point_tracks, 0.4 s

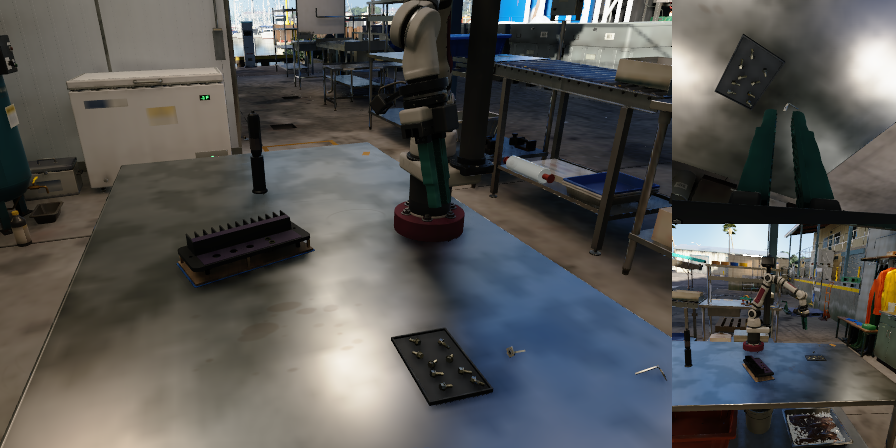R 156 -40 711, 19 95 24, 73 -30 62, 14. Camera 480, -2 -92 -40
0: (426.9, 116.9, 0.682)
1: (431.4, 199.7, 0.701)
2: (444.7, 193.8, 0.722)

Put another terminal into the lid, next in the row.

0: (461.6, 161.4, 0.674)
1: (457.7, 243.6, 0.698)
2: (474.3, 237.9, 0.713)
